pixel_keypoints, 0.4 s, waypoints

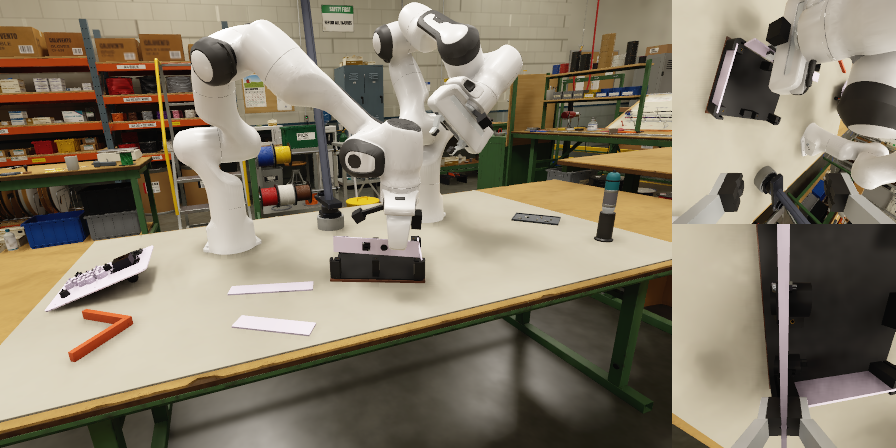R 147 43 896, 3 88 47, 16 -47 87, 3. L 278 -216 963, -63 78 1, -71 -58 -41, 60. Camera 1172, -5 -96 -29

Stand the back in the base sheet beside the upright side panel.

R562457493560527501560521494 L635320500597358500615389500
